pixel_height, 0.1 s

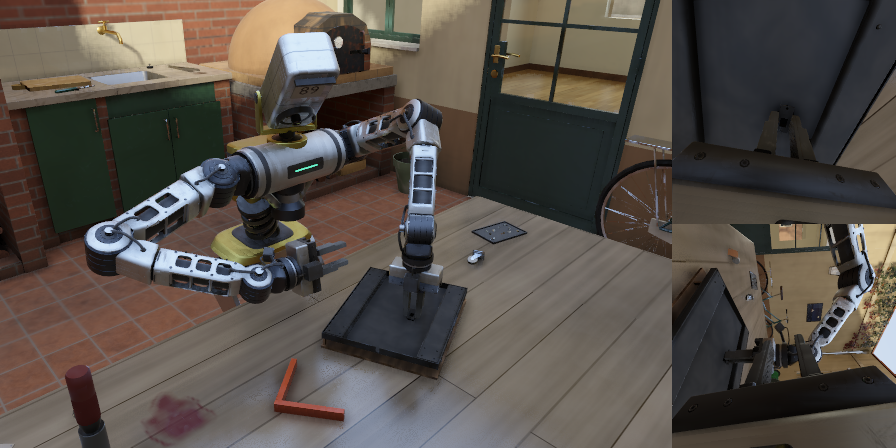R 14 559 1025, 81 -1 59, -12 -98 14, 30. L 182 705 1020, -1 100 0, 92 1 -39, 16. Base. Camera 748, 0 43 90, 100 -1 0

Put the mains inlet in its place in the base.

R340253189500500500500 L411311041500500500484 B500500500
